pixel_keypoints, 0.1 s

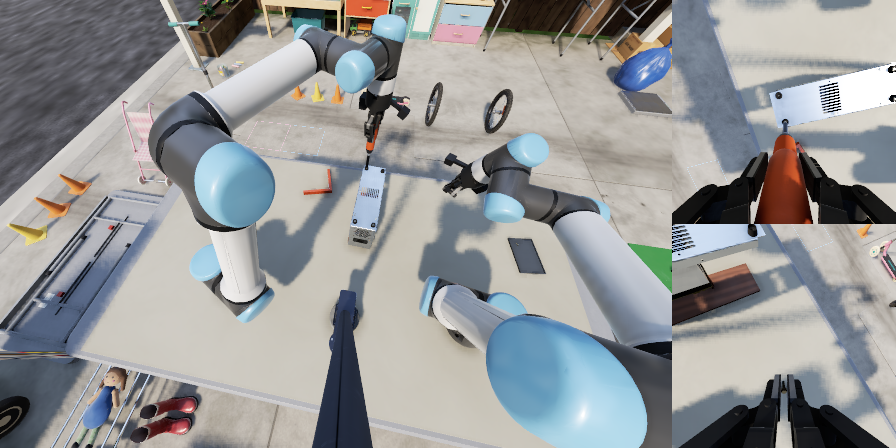R 392 -127 772, -13 13 98, 65 -74 18, 6. L 124 -305 752, 1 49 87, -44 79 -43, 42. Camera 846, 0 -49 -87

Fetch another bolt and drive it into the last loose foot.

R618417501596443500598438499 L541311499533370502538356496
